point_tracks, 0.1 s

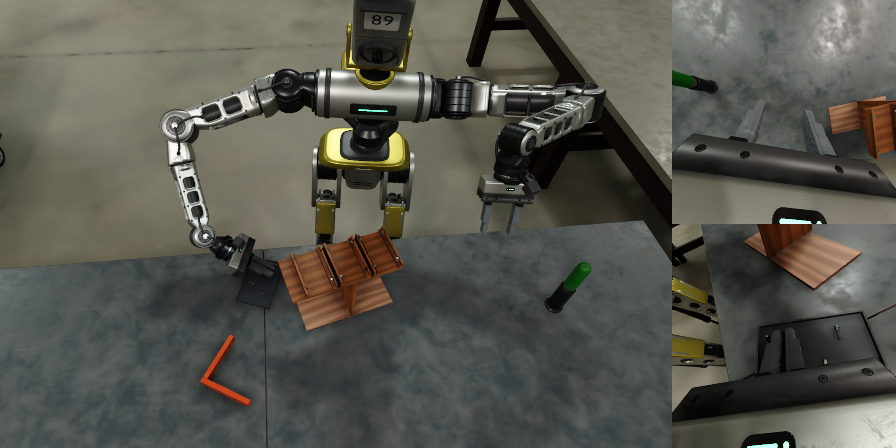R -190 132 1296, 79 48 38, -17 77 -62, 6. L 370 10 1050, -4 89 45, -100 -5 0, 50. Base. Camera 1880, 3 -62 -78
0: (230.8, 250.4, 1.250)
1: (269.2, 265.8, 1.304)
2: (266.8, 273.4, 1.288)
10: (507.4, 178.4, 0.996)
11: (481.1, 226.6, 1.050)
12: (511.5, 228.1, 1.050)
base: (0.000, 0.000, 0.000)

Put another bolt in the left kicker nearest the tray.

0: (230.7, 247.9, 1.241)
1: (268.8, 264.7, 1.294)
2: (267.0, 270.5, 1.281)
10: (507.2, 178.4, 0.996)
11: (481.0, 226.6, 1.050)
12: (511.4, 228.1, 1.050)
